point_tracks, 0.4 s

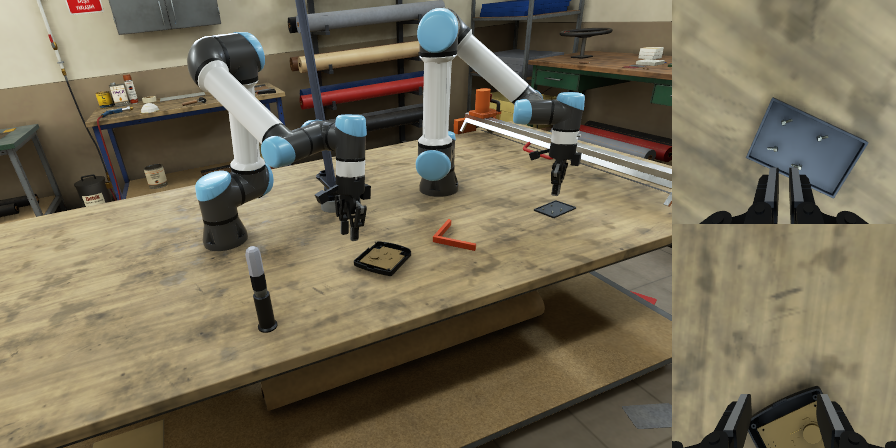R 36 15 1163, -1 95 31, -44 -28 85, 50. L 723 -120 1422, 4 92 39, 59 -33 73, 8. Camera 684, -9 -89 -45
0: (349.2, 184.7, 1.126)
1: (354.8, 232.4, 1.133)
2: (342.5, 224.9, 1.193)
10: (561.5, 150.5, 1.376)
11: (556.4, 185.4, 1.432)
12: (554.6, 187.7, 1.412)

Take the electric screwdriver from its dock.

0: (322.4, 180.0, 1.056)
1: (326.1, 230.9, 1.065)
2: (321.2, 221.4, 1.129)
10: (561.4, 150.6, 1.374)
11: (557.8, 186.2, 1.425)
12: (553.1, 187.9, 1.409)
